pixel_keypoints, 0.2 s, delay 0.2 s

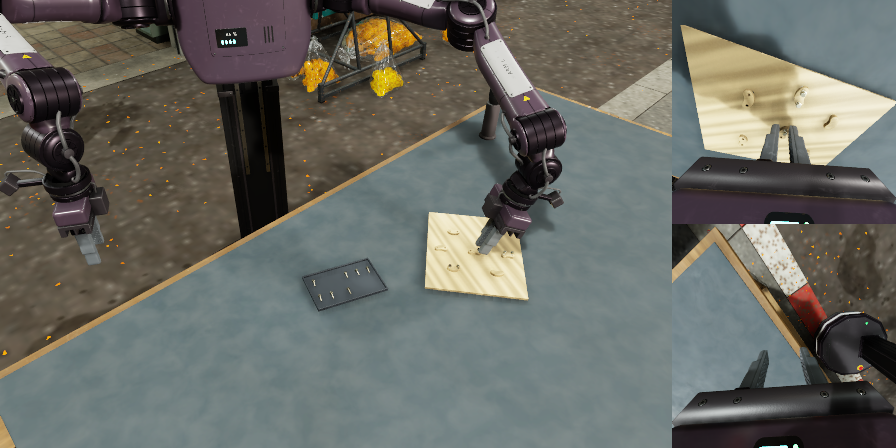R -421 41 923, 1 77 64, -23 -62 75, 44. L 311 44 1112, -33 74 59, 7 64 -77, 13. Base. Camera 772, -1 -77 -64

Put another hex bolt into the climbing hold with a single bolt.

R237451500257552500261516500 L668440476643519472639504474 B500500500
